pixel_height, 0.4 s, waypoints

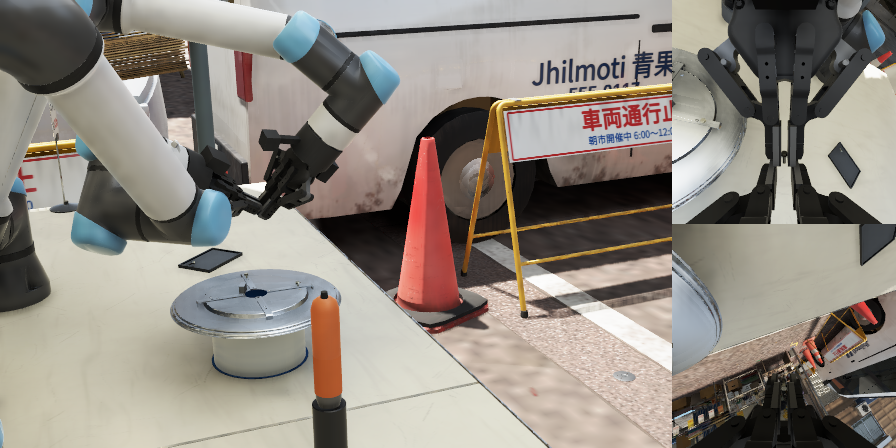R -159 355 1272, 64 53 55, -37 -42 83, 6. L -125 362 1291, -67 74 8, -37 -42 83, 14. Camera 557, -1 30 95, 100 4 0

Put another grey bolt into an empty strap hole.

R239203208495507510494 L272197199506489496500
